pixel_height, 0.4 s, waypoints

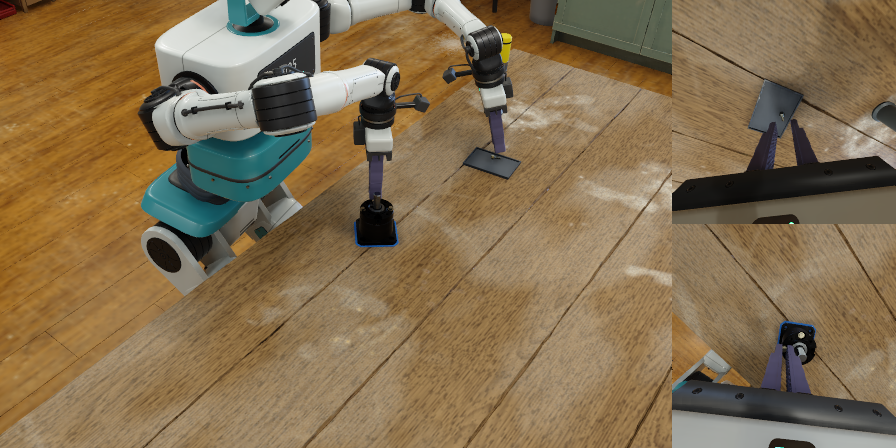R 76 894 1173, 0 100 0, 4 0 -100, 8. L 374 933 1407, 25 97 0, 2 -1 100, 26. Base. Camera 982, 0 64 77, 100 0 0

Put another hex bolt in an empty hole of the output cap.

R374192082500500500492 B500500500
